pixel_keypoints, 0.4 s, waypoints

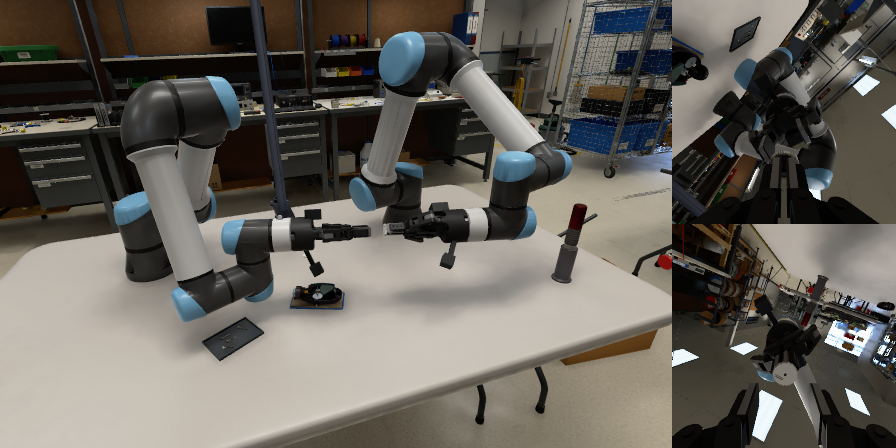R 52 16 811, 100 -5 2, -2 -8 100, 42. L 137 11 815, -100 5 -2, 0 -41 -91, 4. Camera 581, -4 -90 -43

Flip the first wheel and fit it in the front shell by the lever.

R483511500538509502535506502 L613502500561504504559508496
